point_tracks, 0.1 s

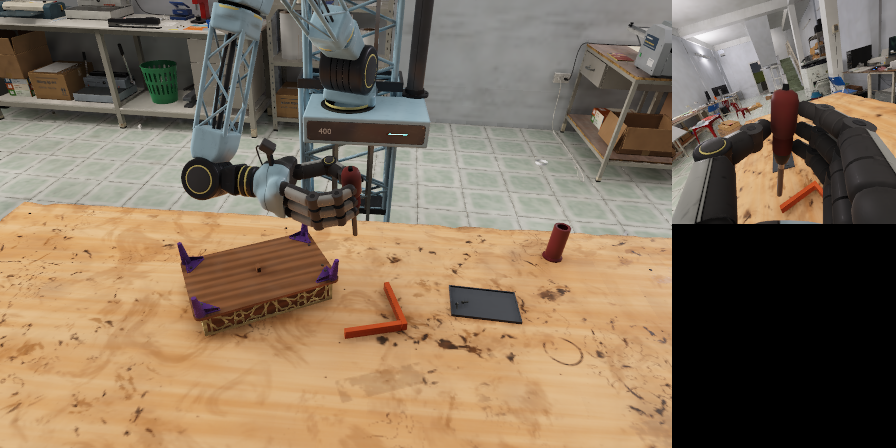R 21 -60 817, 97 11 -22, -22 77 -59, 29, tips 0 -28 176, 30 25 178, 0 24 178, -30 22 178. Camera 702, 2 -83 -56
0: (284.4, 184.0, 0.843)
1: (349.2, 180.5, 0.832)
2: (343.7, 199.9, 0.803)
3: (0.000, -0.028, 0.176)
4: (0.030, 0.025, 0.178)
5: (0.000, 0.024, 0.178)
6: (-0.030, 0.022, 0.178)

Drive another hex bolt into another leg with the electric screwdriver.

0: (311.2, 186.2, 0.818)
1: (376.4, 178.7, 0.826)
2: (377.6, 191.4, 0.804)
3: (0.000, -0.006, 0.168)
4: (0.030, 0.012, 0.175)
5: (0.000, 0.010, 0.173)
6: (-0.030, 0.011, 0.174)
